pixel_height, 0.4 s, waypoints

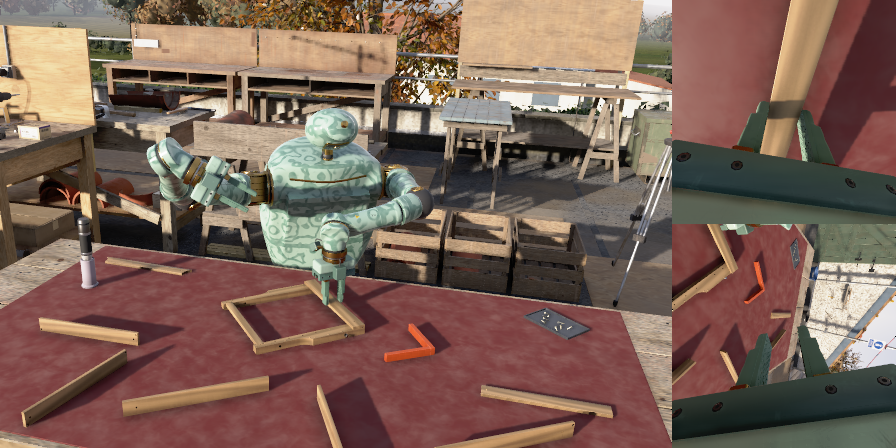R -194 450 1429, 88 48 2, 45 -85 27, 32. L 16 790 1613, 0 100 0, 89 0 46, 34. Base. Camera 826, 1 33 94, 100 -3 0

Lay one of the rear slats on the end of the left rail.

R247200376500500500500 L332298036500500500514
